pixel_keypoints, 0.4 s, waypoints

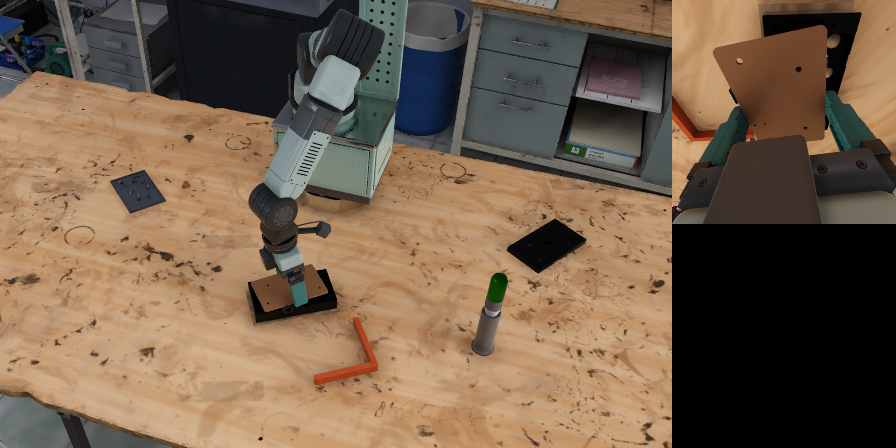R -94 125 1480, 11 71 69, -41 -60 68, 91. Camera 1161, 3 -75 -66

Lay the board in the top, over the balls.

R460541496474627497463576495
